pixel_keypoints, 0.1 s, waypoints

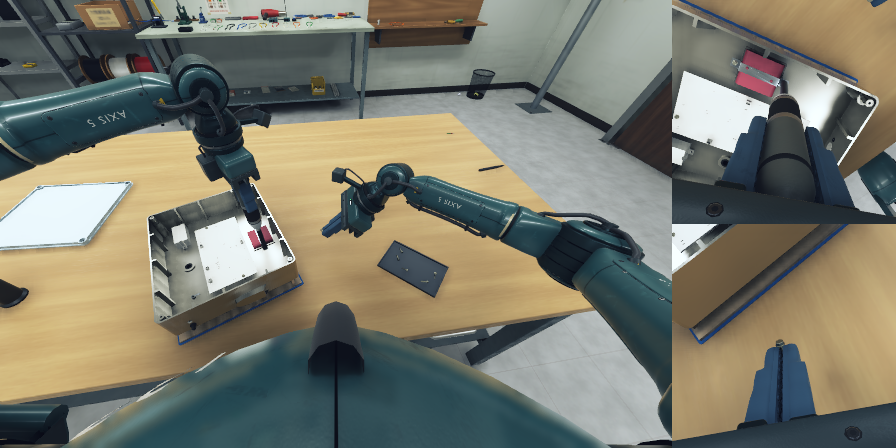R -20 17 593, -66 50 56, 0 -74 67, 2. L -178 -47 479, 2 66 75, 65 57 -51, 29. Base. Head 0 48. Camera 523, 0 -67 -74

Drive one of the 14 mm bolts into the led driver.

R526469502491512505491506497 L389385506414472513406458498 B500499500 E502500
